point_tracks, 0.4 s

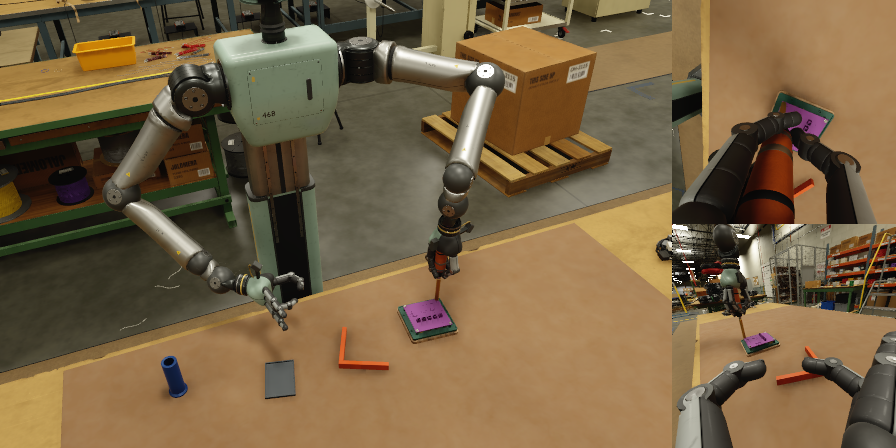R -96 190 1509, 97 15 -22, -26 59 -77, 36, tips 0 -28 129, 23 103 129, 0 26 131, -23 103 129. L 295 130 1564, -1 78 63, 53 54 -66, 21, tips 0 15 144, 23 9 141, 0 -24 149, -23 5 143. Base. Camera 1190, -5 -81 -59
0: (257.8, 286.1, 1.535)
1: (302.6, 286.6, 1.530)
2: (296.2, 300.9, 1.487)
3: (0.000, -0.028, 0.129)
4: (0.023, 0.103, 0.129)
5: (0.000, 0.026, 0.131)
6: (-0.023, 0.103, 0.129)
10: (446.3, 236.7, 1.488)
11: (445.5, 273.8, 1.550)
12: (436.0, 265.1, 1.577)
13: (0.000, 0.015, 0.144)
14: (0.023, 0.009, 0.141)
15: (0.000, -0.024, 0.149)
16: (-0.023, 0.005, 0.143)
base: (0.000, 0.000, 0.000)

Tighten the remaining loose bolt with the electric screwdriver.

0: (257.8, 286.2, 1.535)
1: (302.7, 286.7, 1.530)
2: (296.2, 301.0, 1.487)
5: (0.000, 0.026, 0.130)
10: (440.9, 234.8, 1.496)
11: (441.3, 271.0, 1.559)
12: (435.3, 266.0, 1.578)
13: (0.000, 0.000, 0.138)
14: (0.023, 0.010, 0.141)
15: (0.000, 0.006, 0.136)
16: (-0.023, 0.002, 0.145)
